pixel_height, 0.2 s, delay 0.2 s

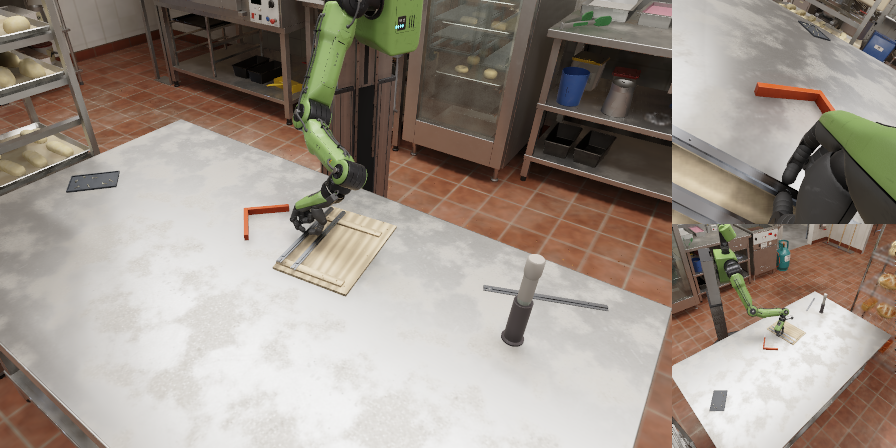R -79 831 1087, -7 99 -15, -88 1 48, 3, tips 17 33 107, 18 58 108, 6 45 63, -10 43 56. Base. Camera 845, 0 59 81, 100 0 0

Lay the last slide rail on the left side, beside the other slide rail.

R306233013500500500497t501506496i501494497m500500500r500500500
